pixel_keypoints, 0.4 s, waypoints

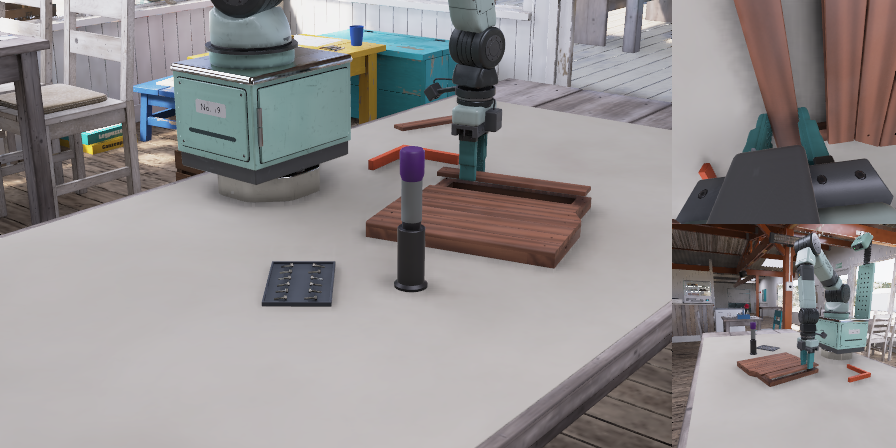R 244 -97 1812, 1 94 35, -47 31 -83, 34. Camera 583, -1 -94 -34

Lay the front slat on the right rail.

R637323501637417493633422509
